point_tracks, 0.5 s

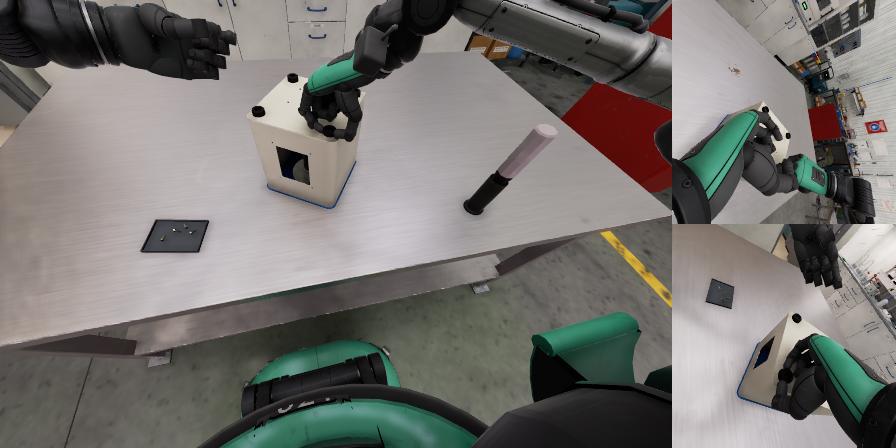R -13 -156 397, -4 53 84, -88 -42 22, 10, tips 17 28 106, 18 62 108, 7 44 69, -10 41 61, -22 40 55. L -144 -260 310, 100 7 1, -3 54 -84, 20, tips 17 -22 106, 17 -71 107, 6 -44 74, -10 -40 66, -21 -39 59. Base. Camera 441, 5 -53 -85
0: (328.9, 56.0, 0.295)
1: (334.9, 137.7, 0.393)
2: (320.1, 132.0, 0.400)
3: (0.017, 0.028, 0.106)
4: (0.018, 0.062, 0.108)
5: (0.007, 0.044, 0.069)
6: (-0.010, 0.041, 0.061)
7: (-0.022, 0.040, 0.055)
10: (143.0, 27.8, 0.308)
11: (224.0, 32.4, 0.293)
12: (236.3, 37.1, 0.327)
13: (0.017, -0.022, 0.106)
14: (0.017, -0.071, 0.107)
15: (0.006, -0.044, 0.074)
16: (-0.010, -0.040, 0.066)
17: (-0.021, -0.039, 0.059)
base: (0.000, 0.000, 0.000)

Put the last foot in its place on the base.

0: (328.9, 55.9, 0.295)
1: (336.3, 138.2, 0.393)
2: (318.7, 131.5, 0.401)
3: (0.016, 0.023, 0.106)
4: (0.017, 0.066, 0.109)
7: (-0.021, 0.040, 0.055)
10: (142.9, 27.7, 0.308)
11: (224.0, 32.4, 0.293)
12: (236.3, 37.1, 0.326)
13: (0.017, -0.022, 0.107)
15: (0.006, -0.044, 0.073)
17: (-0.021, -0.039, 0.058)
